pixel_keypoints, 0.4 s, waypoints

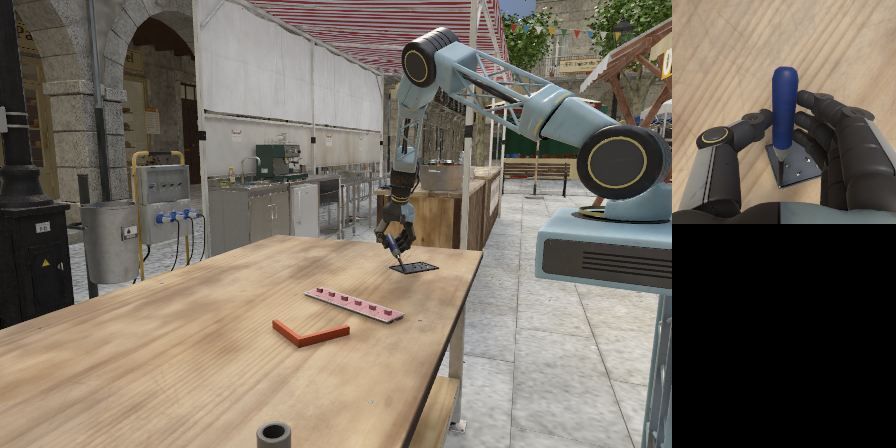R 210 70 1650, -6 85 52, 99 -3 16, 25, tips 0 -26 175, 30 23 178, 0 23 178, -30 23 178. Base. Camera 1177, 0 -99 -16

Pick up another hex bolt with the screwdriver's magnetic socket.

R560486497552528498560528496t500524490i500486496m500486495r500485495 B500500500
